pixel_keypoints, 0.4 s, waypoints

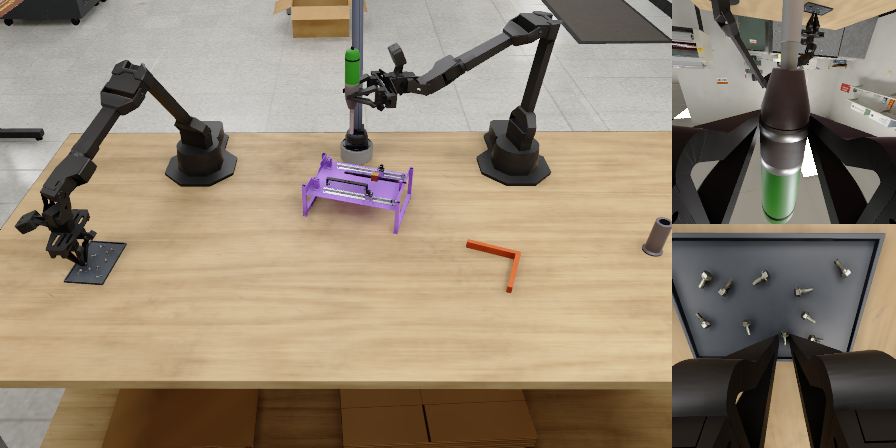R -620 90 1396, 1 77 63, -4 63 -77, 10. L 34 -333 1451, -97 13 -19, 23 61 -76, 36. Camera 956, -1 -78 -63

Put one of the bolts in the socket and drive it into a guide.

R232497499248550496245559502 L557296500514309503510297497
